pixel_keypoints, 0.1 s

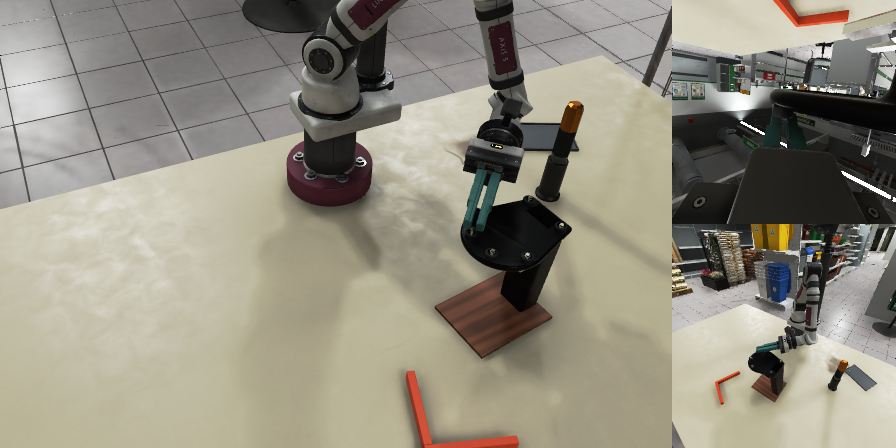R 198 -6 949, -34 77 -53, 94 26 -24, 6. Camera 871, 2 -72 -69

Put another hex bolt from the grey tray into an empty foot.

R655403501629490500644496501
